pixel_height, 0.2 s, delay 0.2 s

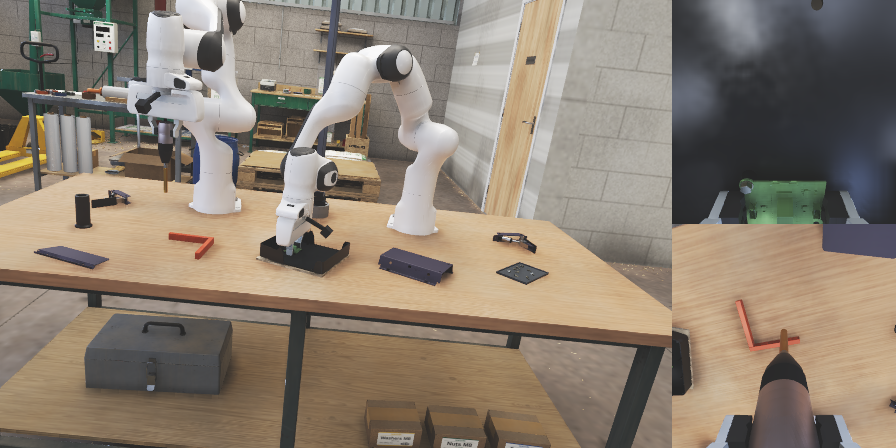R -420 198 1286, 0 100 0, -97 0 25, 37. L -70 503 1345, -1 100 0, -27 0 -96, 44. Camera 527, 3 30 95, 99 -10 0

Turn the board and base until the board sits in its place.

R164130330500500500490 L294247023500484499491
